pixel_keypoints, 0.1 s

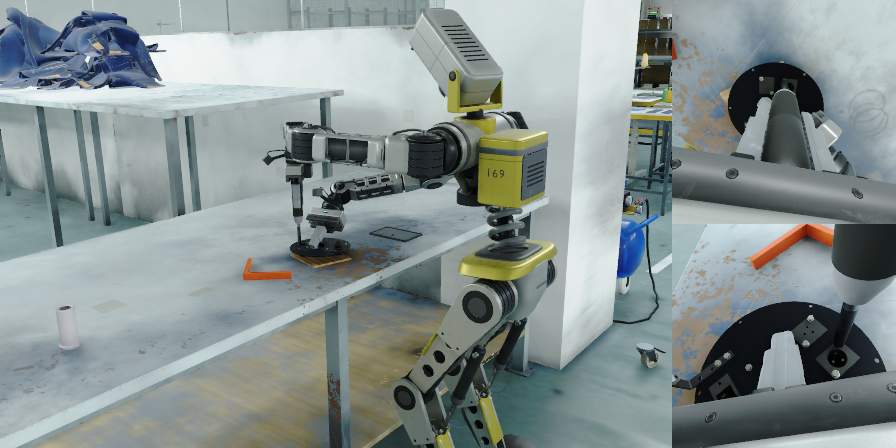R -66 59 2026, -39 76 -52, -86 -11 49, 0. L -112 -64 2019, 3 96 28, 13 -28 95, 30. Base. Camera 649, -3 -96 -27

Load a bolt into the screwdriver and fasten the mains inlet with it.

R493484500481531499473528501 L459409500462465498460471503 B500500500
